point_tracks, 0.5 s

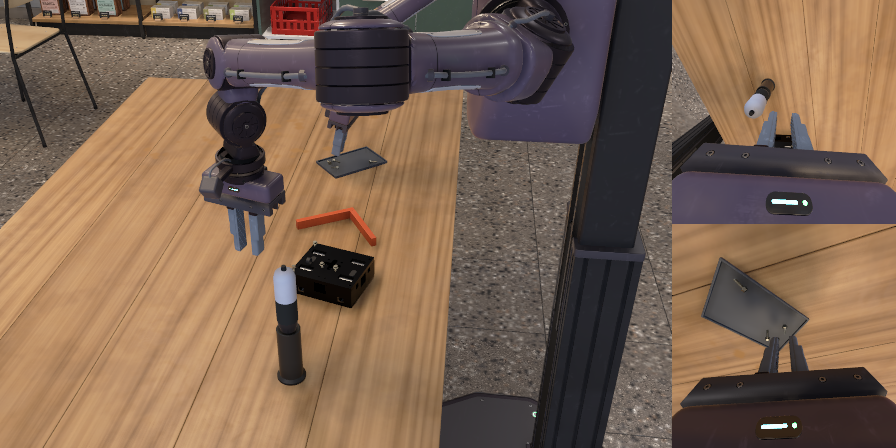R 5 -181 1853, -18 80 57, -32 50 -80, 14. L -130 29 1163, 2 84 54, -90 -22 38, 20. Base. Camera 896, -3 -84 -53
0: (346.6, 102.5, 1.785)
1: (339.4, 144.2, 1.867)
2: (334.8, 150.2, 1.839)
10: (241.0, 172.2, 1.099)
11: (236.9, 239.5, 1.171)
12: (259.5, 245.4, 1.156)
base: (0.000, 0.000, 0.000)

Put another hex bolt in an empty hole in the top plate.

0: (348.5, 105.0, 1.781)
1: (339.8, 145.2, 1.866)
2: (334.7, 151.5, 1.839)
10: (240.7, 172.4, 1.099)
11: (236.6, 239.7, 1.171)
12: (259.2, 245.6, 1.156)
